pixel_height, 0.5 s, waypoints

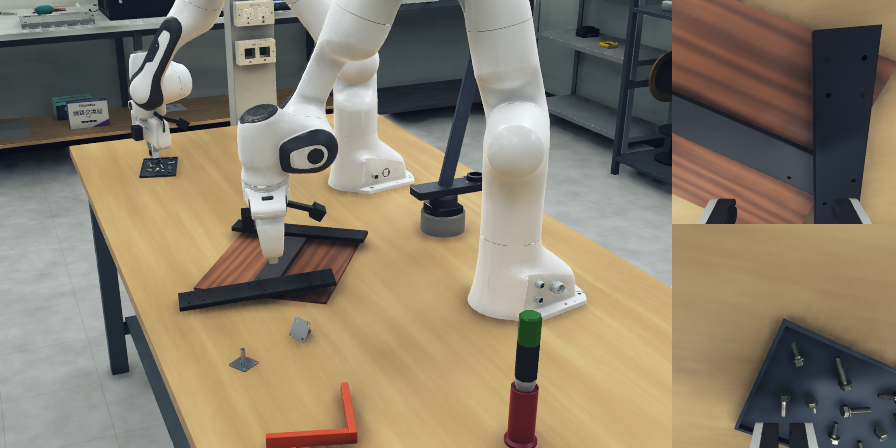R -515 756 2326, 0 100 0, 52 0 -85, 7. L -133 700 1559, 3 99 16, 12 15 -98, 62. Camera 789, 0 39 92, 100 1 0

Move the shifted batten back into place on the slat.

R153151033500500500502 L263268064504491497500
